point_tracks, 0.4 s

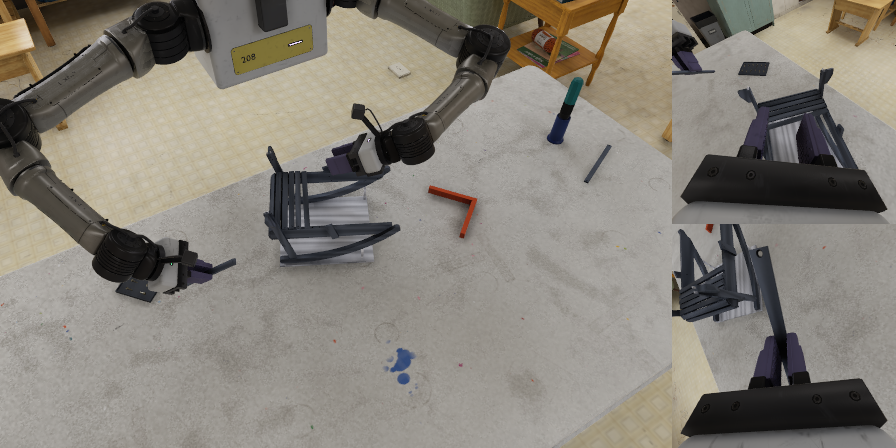R -269 99 1053, 67 25 70, 8 91 -40, 11. L 2 -136 1127, -89 17 43, 27 -57 78, 36. Base. Camera 1064, -2 -64 -77
0: (146.3, 260.3, 0.968)
1: (201.4, 264.7, 1.059)
2: (201.0, 279.6, 1.047)
10: (387.8, 146.5, 1.075)
11: (339.3, 153.6, 1.149)
12: (332.4, 166.0, 1.105)
base: (0.000, 0.000, 0.000)

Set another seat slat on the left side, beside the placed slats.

0: (178.9, 244.2, 0.968)
1: (237.5, 239.6, 1.042)
2: (238.5, 249.6, 1.037)
10: (405.2, 148.4, 1.061)
11: (346.5, 149.2, 1.095)
12: (348.2, 169.6, 1.063)
